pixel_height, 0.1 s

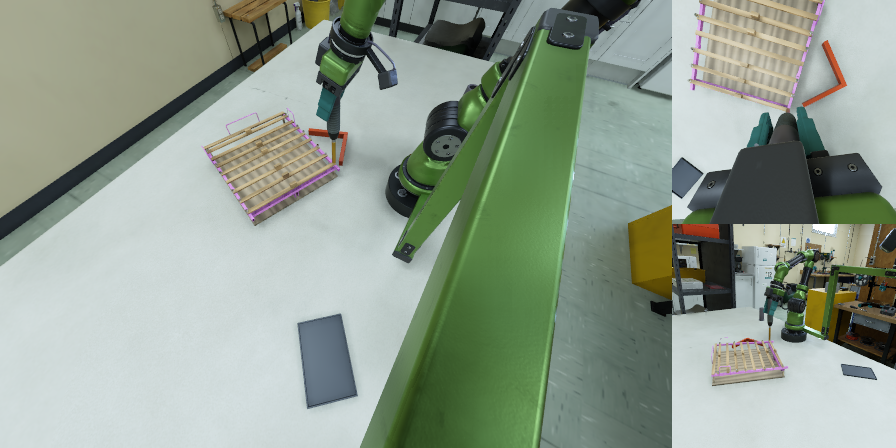R -17 309 457, -29 94 15, 44 0 90, 35. Camera 528, 0 88 47, 100 0 0

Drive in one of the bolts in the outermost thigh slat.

R328106219500500500465
